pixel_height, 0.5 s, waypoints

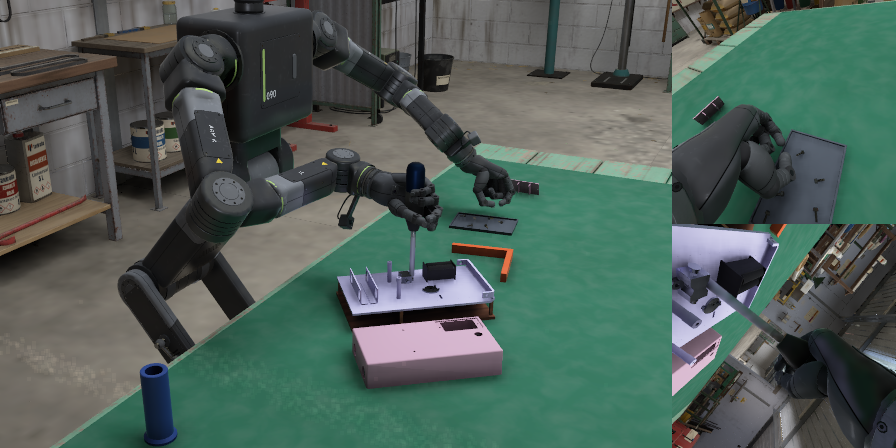R 155 538 1367, 27 11 -96, 95 14 28, 0, tips 16 48 122, 23 59 124, 5 52 124, -10 37 75, -23 36 73. L 378 685 1826, 13 93 -33, -93 -1 -38, 2, tips 17 -35 107, 18 -60 108, 7 -44 74, -10 -40 66, -22 -39 60. Base. Camera 719, 0 37 93, 100 1 0

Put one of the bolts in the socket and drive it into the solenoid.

R422220182500500500501t499504499i499498500m500497498r500503491l501503486 L496208034t500500500i500500500m500500500r500500500l500500500 B500500500
